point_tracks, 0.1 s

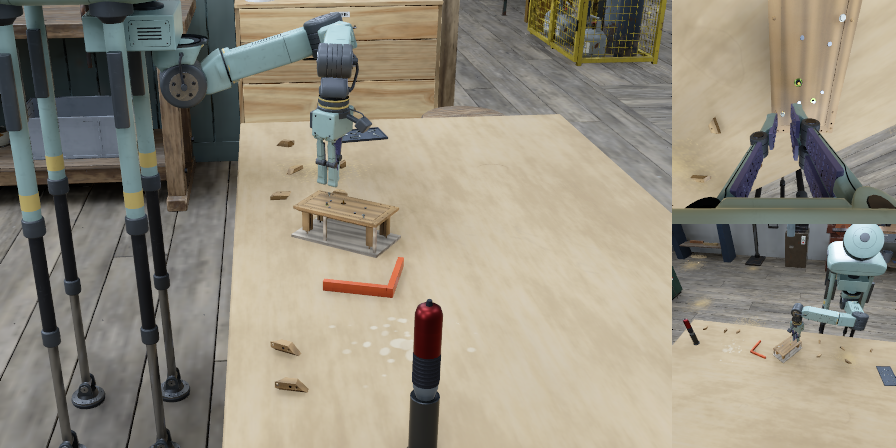R -10 -103 1800, -3 90 43, -50 35 -79, 16. Base. Camera 760, 0 -91 -41
0: (332.0, 120.0, 1.749)
1: (334.4, 171.5, 1.815)
2: (325.8, 176.8, 1.786)
base: (0.000, 0.000, 0.000)

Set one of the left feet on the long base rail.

0: (332.2, 116.5, 1.748)
1: (334.7, 168.2, 1.813)
2: (326.1, 173.5, 1.784)
